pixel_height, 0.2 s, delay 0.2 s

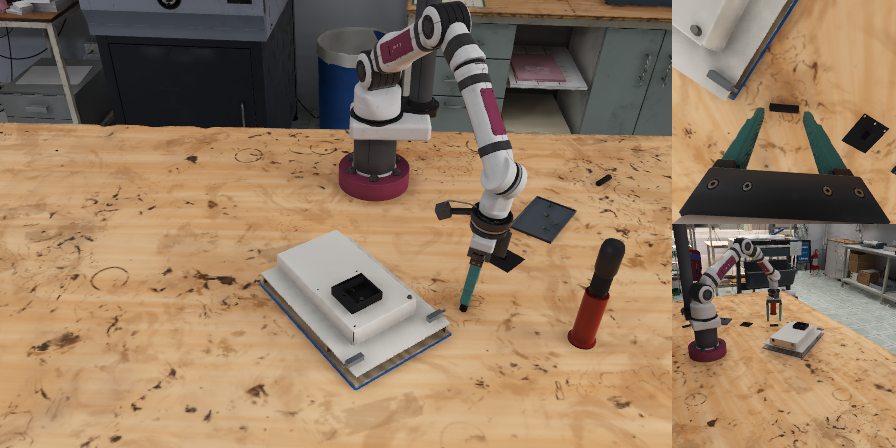R 249 771 849, -8 100 3, 38 0 92, 57. Camera 815, 0 60 80, 100 0 0

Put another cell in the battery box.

R467292028
